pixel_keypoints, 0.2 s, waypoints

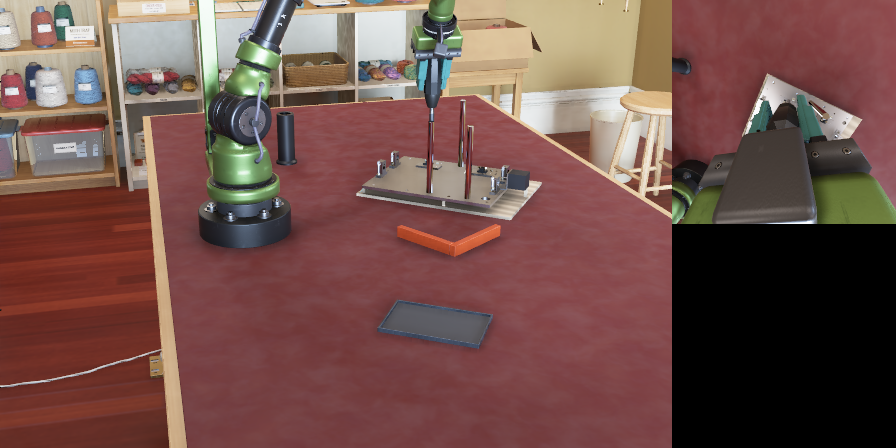R 200 -299 1858, -4 72 69, 99 -7 13, 37. Camera 617, -1 -93 -37

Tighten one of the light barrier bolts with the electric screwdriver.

R600215499585291499603289498
